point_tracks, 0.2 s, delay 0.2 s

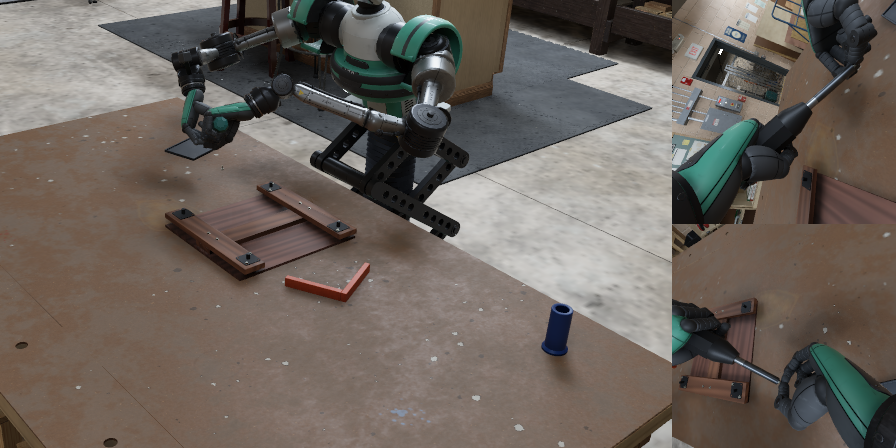R -286 -206 2176, 76 64 -9, -65 75 -16, 0, tips 19 40 105, 20 53 107, 7 44 65, -10 42 58, -22 41 52. L -282 -158 2016, -34 94 -1, 94 34 -2, 0, tips 36 -65 102, 20 -36 71, 6 -34 71, -9 -29 68, -21 -28 67. Base. Camera 1714, 5 -88 -47
0: (179.6, 106.7, 2.187)
1: (219.4, 134.9, 2.178)
2: (213.9, 140.9, 2.175)
3: (0.019, 0.040, 0.105)
4: (0.020, 0.053, 0.107)
5: (0.007, 0.044, 0.065)
6: (-0.010, 0.042, 0.058)
7: (-0.022, 0.041, 0.052)
10: (227.4, 102.3, 2.017)
11: (213.2, 154.1, 2.016)
12: (204.8, 151.0, 2.016)
13: (0.036, -0.065, 0.102)
14: (0.020, -0.036, 0.071)
15: (0.006, -0.034, 0.071)
16: (-0.009, -0.029, 0.068)
17: (-0.021, -0.028, 0.067)
base: (0.000, 0.000, 0.000)

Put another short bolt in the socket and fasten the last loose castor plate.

0: (180.8, 105.0, 2.185)
1: (219.5, 134.8, 2.176)
2: (213.6, 140.7, 2.173)
3: (0.019, 0.042, 0.104)
4: (0.020, 0.051, 0.105)
6: (-0.010, 0.042, 0.057)
7: (-0.021, 0.040, 0.053)
10: (227.5, 101.6, 2.016)
11: (213.4, 153.4, 2.016)
12: (205.0, 150.4, 2.016)
13: (0.033, -0.071, 0.099)
14: (0.021, -0.045, 0.052)
15: (0.005, -0.045, 0.056)
16: (-0.010, -0.040, 0.051)
17: (-0.023, -0.041, 0.048)
